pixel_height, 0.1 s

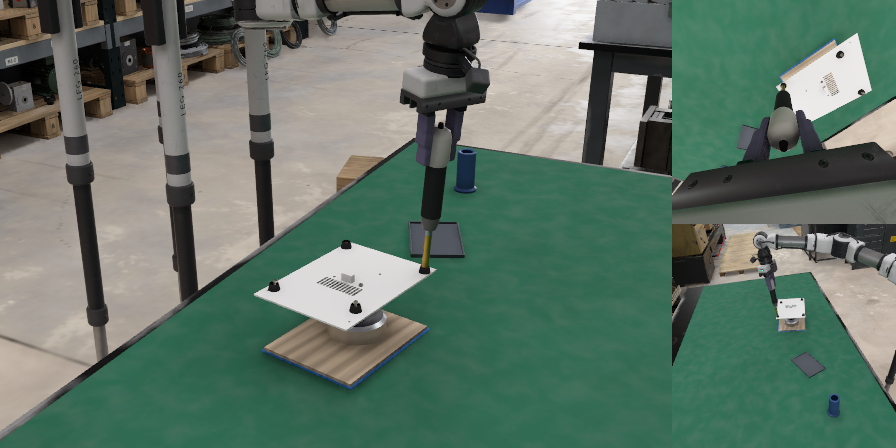R 135 386 1119, -7 99 7, -84 -2 -53, 33. Base. Camera 670, 0 40 92, 100 1 0

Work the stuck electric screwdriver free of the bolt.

R437162269497499501467
